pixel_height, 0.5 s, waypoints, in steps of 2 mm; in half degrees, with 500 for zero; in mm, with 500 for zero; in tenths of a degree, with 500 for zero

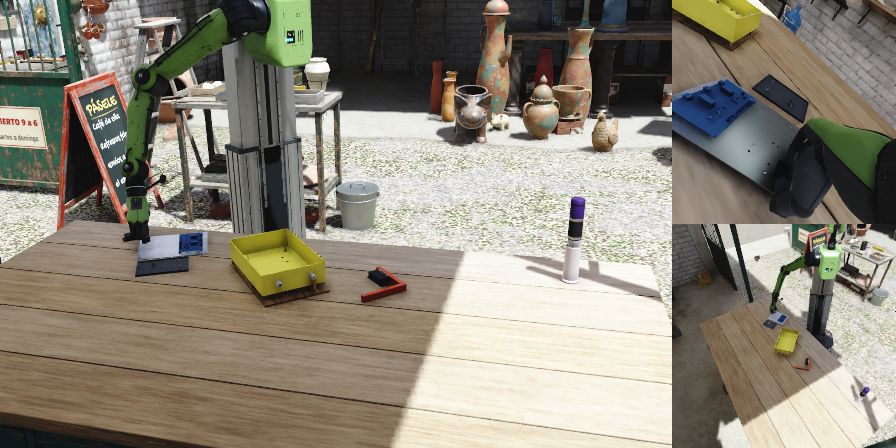R -616 813 1979, -2 99 11, 16 11 -98, 16, tips 17 25 107, 17 68 108, 7 44 74, -10 40 66. Base. Camera 1590, -1 37 93, 100 3 0

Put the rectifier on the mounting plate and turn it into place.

R145241386500500500499t500502500i500498500m500500499r500500499 B500500499
